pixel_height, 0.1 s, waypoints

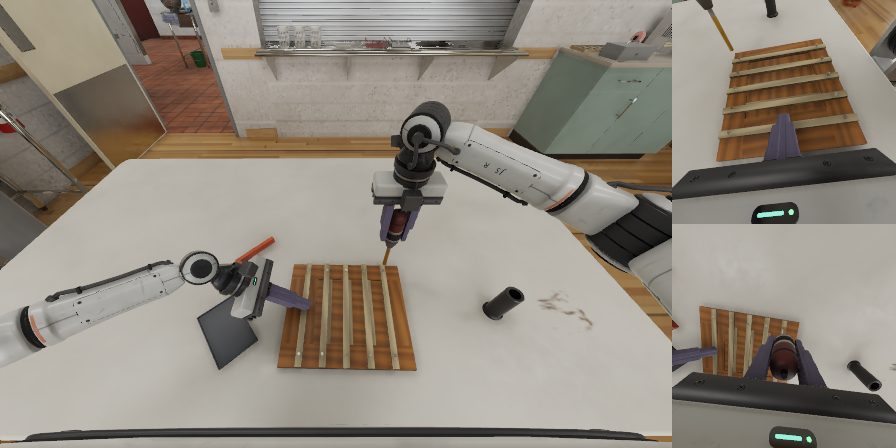R 136 414 339, 0 100 0, 100 0 0, 37. L -81 559 229, 72 70 0, -1 1 -100, 0. Base. Head 0 48. Camera 593, 0 74 67, 100 0 0

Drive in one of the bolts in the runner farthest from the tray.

R392233179500501500463 L303305027499500503500 B500500500 E497500
